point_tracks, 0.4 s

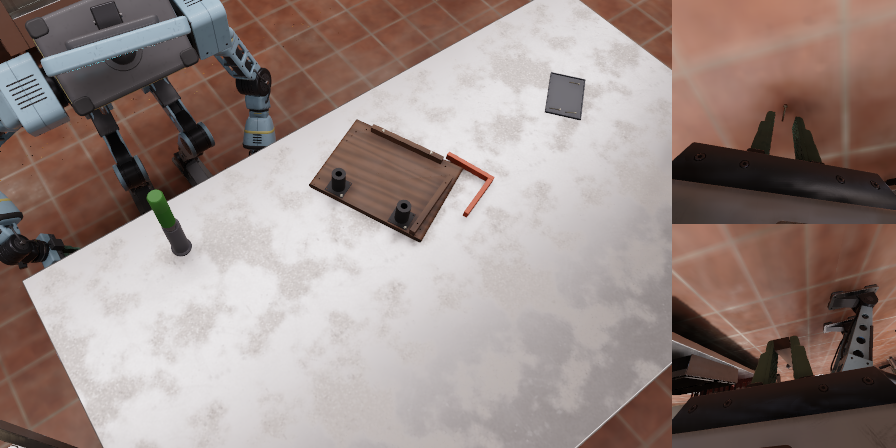R -824 95 1819, 47 10 88, -57 -72 39, 19. L -277 -108 2258, -1 48 88, -99 13 -8, 26. Base. Camera 1961, 1 -48 -88
0: (41.7, 250.6, 1.714)
1: (78.8, 257.4, 1.811)
2: (74.0, 248.3, 1.826)
10: (261.8, 178.9, 2.153)
11: (259.2, 196.4, 2.256)
12: (270.8, 194.9, 2.259)
base: (0.000, 0.000, 0.000)

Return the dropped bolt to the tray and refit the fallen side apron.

0: (41.7, 250.6, 1.714)
1: (77.6, 255.2, 1.815)
2: (75.2, 250.5, 1.823)
10: (261.9, 179.5, 2.156)
11: (260.0, 196.8, 2.260)
12: (270.3, 195.5, 2.263)
